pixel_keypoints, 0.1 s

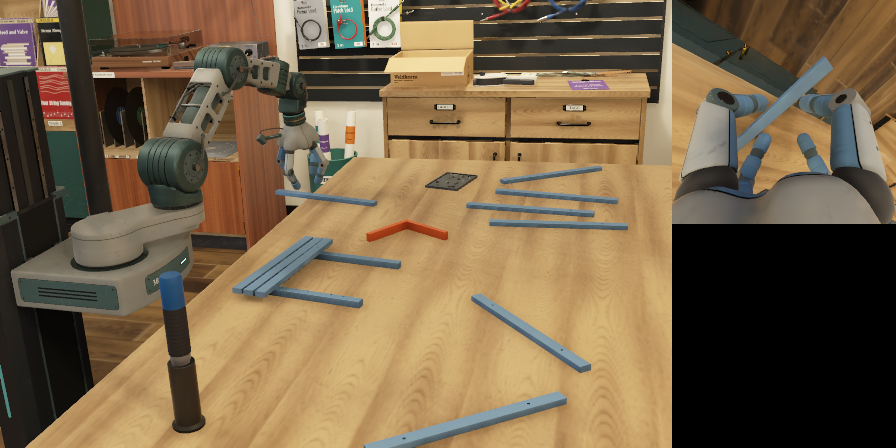R -85 -128 2189, 14 88 46, 48 -46 75, 63, tips 0 -41 157, 41 0 158, 0 41 157, -40 0 157. Base. Camera 1400, -5 -94 -32

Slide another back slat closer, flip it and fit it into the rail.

R466369498468440494476419501t500499500i500500500m500501501r499500501 B500500500
